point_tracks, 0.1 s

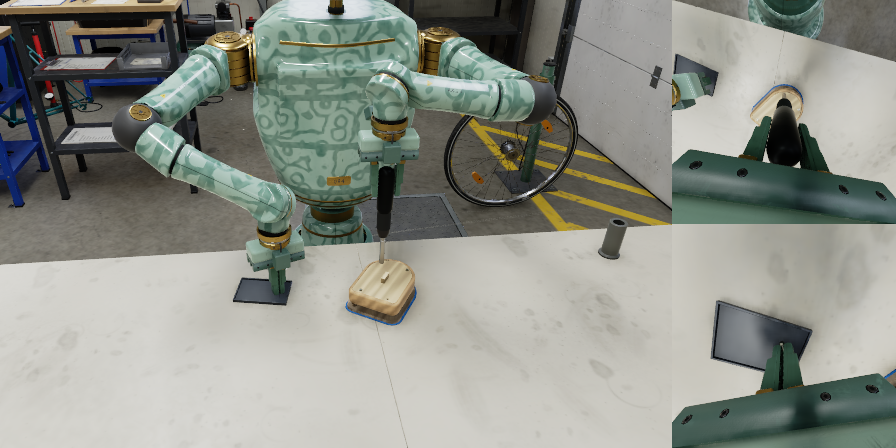R -124 136 1179, 0 85 53, 90 -22 37, 2. L 100 -70 1104, 0 85 53, 99 -6 9, 35. Camera 756, 0 -85 -53
0: (273.8, 239.8, 1.116)
1: (272.1, 287.8, 1.175)
2: (281.8, 285.1, 1.183)
10: (387.8, 132.4, 1.040)
11: (398.0, 187.7, 1.106)
12: (371.2, 189.1, 1.101)

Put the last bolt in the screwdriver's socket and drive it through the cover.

0: (273.7, 240.5, 1.116)
1: (271.7, 288.6, 1.175)
2: (282.0, 285.7, 1.184)
10: (388.4, 126.1, 1.032)
11: (396.0, 182.2, 1.098)
12: (374.0, 183.3, 1.094)
